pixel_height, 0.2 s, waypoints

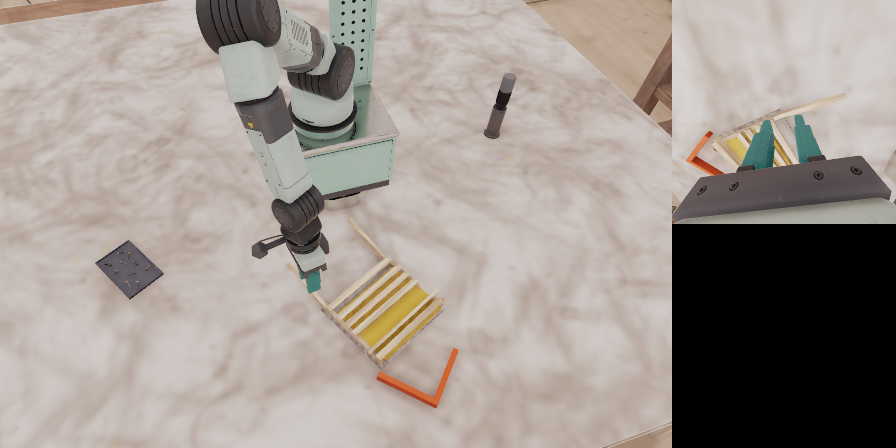R -55 898 563, 6 100 -7, -44 9 89, 30. Camera 1010, 0 78 62, 100 0 0

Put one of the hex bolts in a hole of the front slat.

R290279118498513497500
